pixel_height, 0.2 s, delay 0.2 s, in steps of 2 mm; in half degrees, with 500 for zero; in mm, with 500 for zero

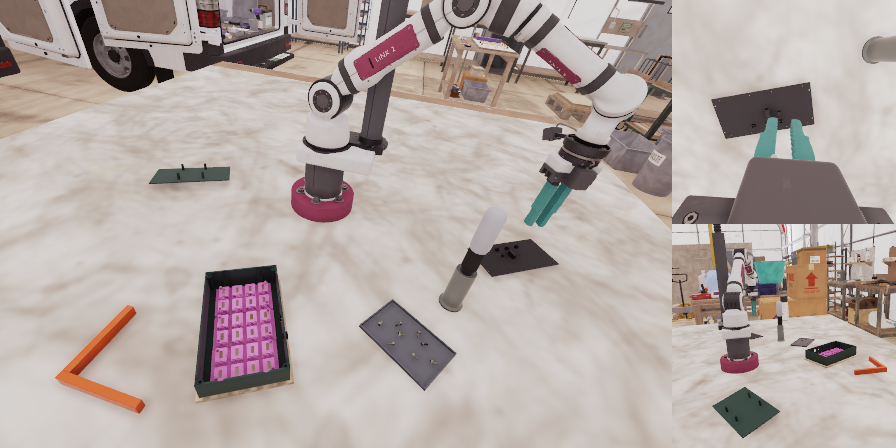R 451 348 505, -2 100 0, -100 -2 -3, 15. Camera 1258, 6 62 78, 99 -10 0

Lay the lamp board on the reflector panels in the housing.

R532227431500472497500
